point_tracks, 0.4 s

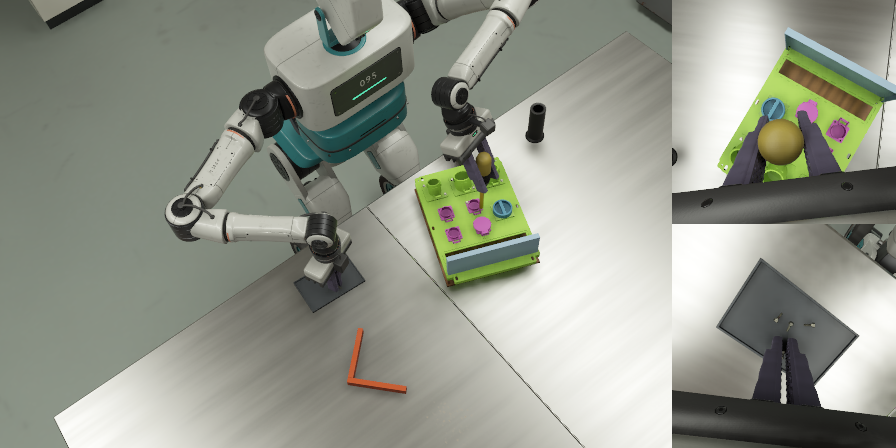R -2 143 1859, 11 50 86, 51 -77 38, 6. L 342 -99 1764, 42 66 63, -62 71 -33, 35. Base. Camera 1663, -14 -52 -85
0: (328.2, 259.7, 1.756)
1: (331.2, 287.1, 1.854)
2: (336.8, 278.4, 1.864)
10: (469.7, 141.2, 1.689)
11: (479.1, 187.9, 1.755)
12: (492.7, 171.2, 1.773)
base: (0.000, 0.000, 0.000)

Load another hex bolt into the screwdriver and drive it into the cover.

0: (333.2, 248.1, 1.765)
1: (336.7, 275.2, 1.864)
2: (340.4, 268.3, 1.872)
10: (469.5, 144.1, 1.698)
11: (480.4, 188.8, 1.766)
12: (491.1, 175.6, 1.781)
